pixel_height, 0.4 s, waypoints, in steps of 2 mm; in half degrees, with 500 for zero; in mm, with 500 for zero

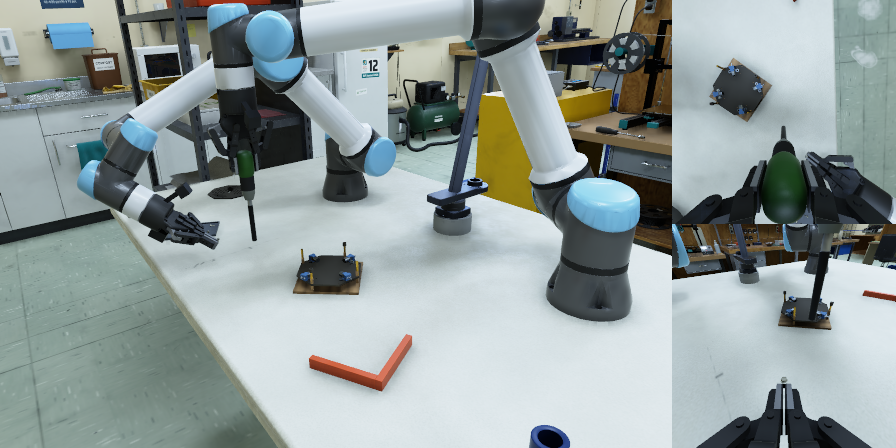R -319 455 1035, 82 58 1, 1 1 -100, 2. L -202 262 994, 0 100 0, -88 0 -48, 36. Camera 1295, -2 38 92, 100 5 0

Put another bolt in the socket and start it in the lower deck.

R214249414498513481499 L244160517500500500490
